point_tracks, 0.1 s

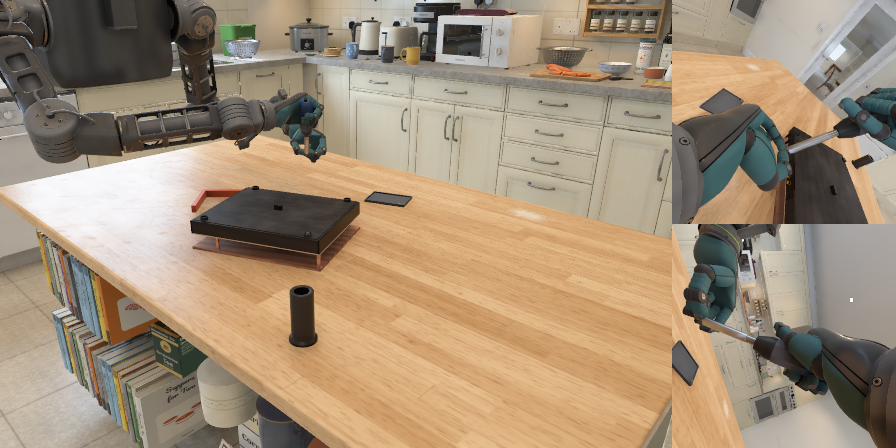R -21 -227 1292, 89 42 17, 29 -82 49, 0, tips 65 96 78, 21 32 76, 5 29 62, -11 31 64. L -76 -172 1413, -15 71 -69, -98 -20 1, 0, tips 18 -40 106, 19 -53 107, 6 -45 63, -10 -43 56. Base. Camera 521, -1 -92 -38
0: (279.6, 102.9, 1.271)
1: (324.9, 129.2, 1.287)
2: (327.5, 122.9, 1.297)
3: (0.065, 0.096, 0.078)
4: (0.021, 0.032, 0.076)
5: (0.005, 0.029, 0.062)
6: (-0.011, 0.031, 0.064)
10: (313.6, 128.5, 1.496)
11: (301.5, 155.3, 1.413)
12: (309.2, 156.8, 1.413)
13: (0.018, -0.040, 0.106)
14: (0.019, -0.053, 0.107)
15: (0.006, -0.045, 0.063)
16: (-0.010, -0.043, 0.056)
base: (0.000, 0.000, 0.000)

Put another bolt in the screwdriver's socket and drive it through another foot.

0: (279.9, 102.7, 1.271)
1: (325.1, 129.1, 1.287)
2: (327.7, 122.8, 1.296)
3: (0.065, 0.096, 0.080)
4: (0.022, 0.033, 0.071)
5: (0.005, 0.032, 0.058)
6: (-0.011, 0.033, 0.060)
10: (313.6, 127.7, 1.496)
11: (301.5, 154.4, 1.413)
12: (309.2, 156.0, 1.413)
13: (0.018, -0.046, 0.102)
14: (0.020, -0.048, 0.105)
15: (0.006, -0.045, 0.064)
